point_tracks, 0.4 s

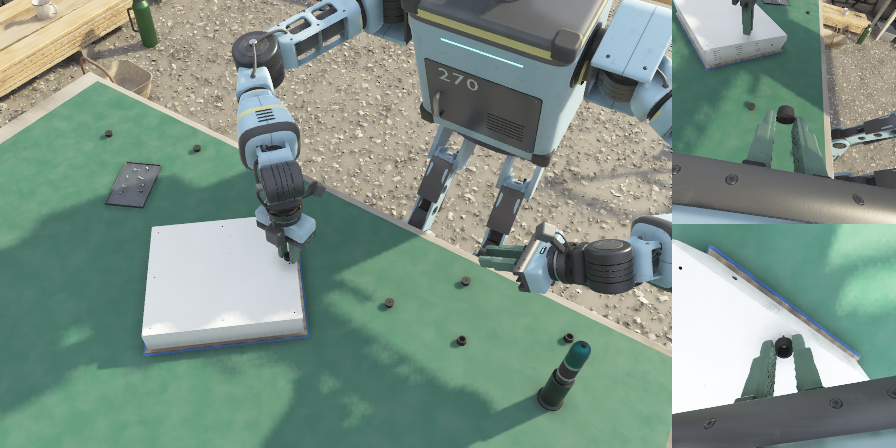R -98 62 1221, 0 65 76, 84 42 -36, 18. L 278 59 1072, -73 -4 69, 55 -63 55, 18. Base. Camera 1819, 0 -65 -76
0: (284.0, 214.2, 1.130)
1: (280.1, 248.9, 1.228)
2: (295.2, 257.0, 1.214)
10: (553.5, 260.8, 0.990)
11: (492.9, 248.6, 1.083)
12: (484.2, 262.7, 1.062)
base: (0.000, 0.000, 0.000)

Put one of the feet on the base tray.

0: (285.0, 219.9, 1.145)
1: (284.6, 255.7, 1.240)
2: (292.5, 259.9, 1.232)
10: (553.6, 260.8, 0.990)
11: (490.9, 251.9, 1.078)
12: (486.4, 259.3, 1.067)
